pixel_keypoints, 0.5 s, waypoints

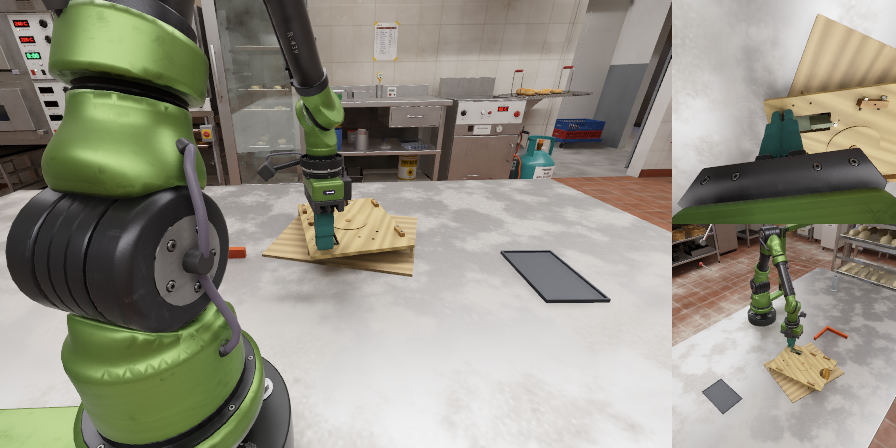R -21 30 555, 1 90 43, -24 -41 88, 5. Camera 314, -1 -90 -43

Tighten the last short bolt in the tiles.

R485428501489529505486522497
